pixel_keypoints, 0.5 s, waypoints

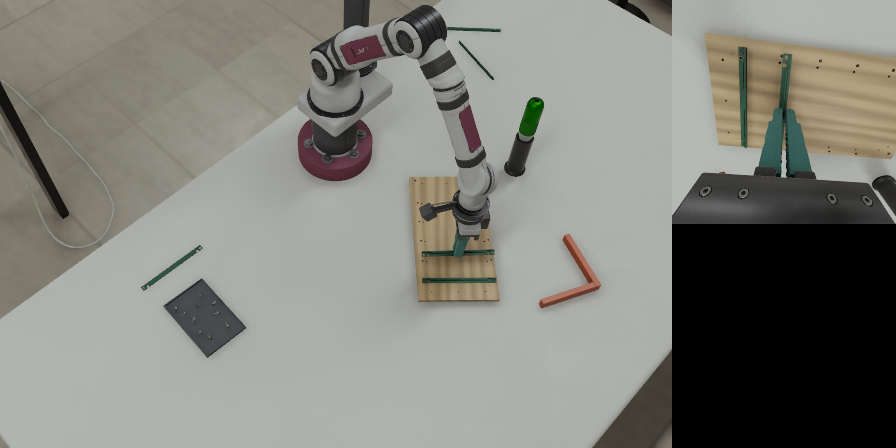R 251 51 1527, 0 54 84, -3 -84 54, 4. Camera 1345, 0 -55 -83

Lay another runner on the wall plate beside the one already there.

R628496504621553502620534504
